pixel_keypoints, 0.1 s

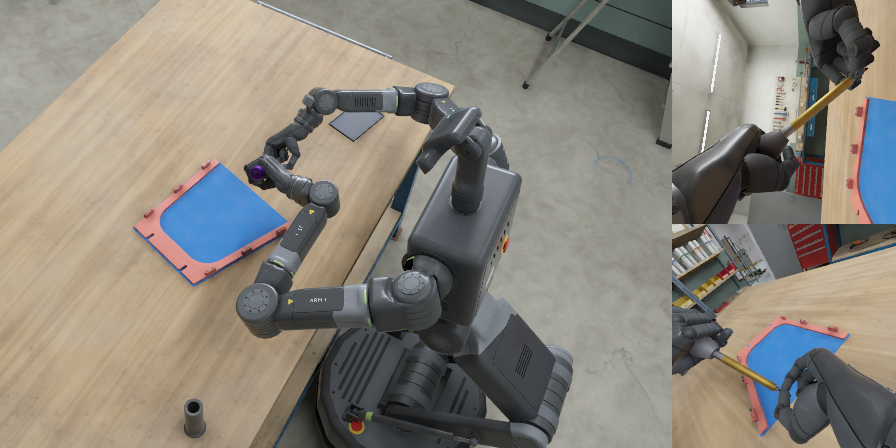R -146 -131 1973, -2 99 -11, -99 0 13, 0, tips 18 41 105, 19 54 107, 7 45 63, -10 43 56, -22 42 51. L -227 -105 1837, -92 26 28, 25 96 -9, 0, tips 36 -63 103, 20 -36 71, 6 -34 71, -9 -30 66, -21 -29 65. Base. Camera 1631, 12 -58 -80

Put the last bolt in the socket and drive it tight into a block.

R444356500t503514491i503488491m500499501r500500500l500500500 L450411500407438501405427501t499498499i501492486m500491486r499487490l500490482 B500500500
